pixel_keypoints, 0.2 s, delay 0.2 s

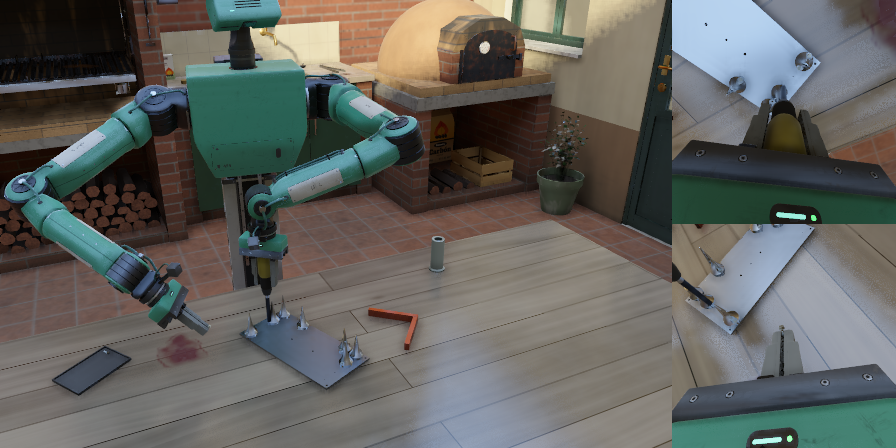R -307 239 1350, 72 63 28, -2 42 -91, 2. L -175 140 1468, 1 92 39, -96 -10 26, 34. Base. Camera 1637, -2 -91 -42

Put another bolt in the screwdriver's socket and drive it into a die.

R325607500368651497366656502 L425491482423557479431559485 B500500500
